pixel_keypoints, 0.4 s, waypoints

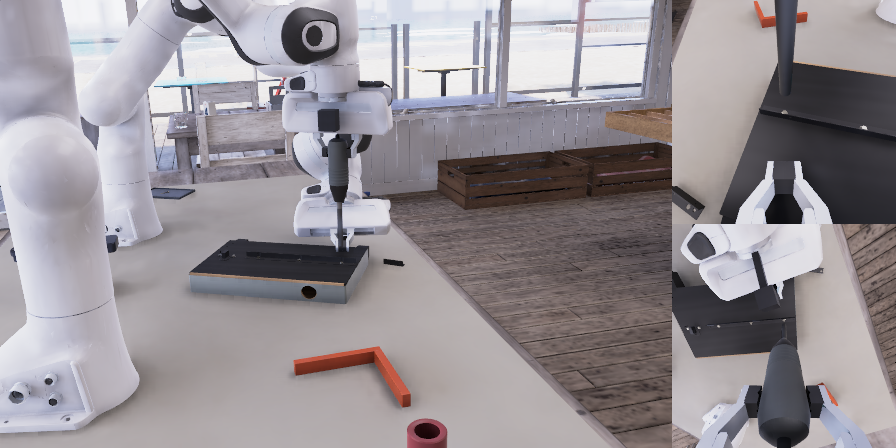R 4 -135 1136, 4 94 34, 94 8 -33, 38. L 13 43 1265, 0 79 -61, -100 3 4, 0. Camera 486, -4 -95 -31

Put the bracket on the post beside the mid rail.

R497269489495369484506370494 L505449503498514503511514503
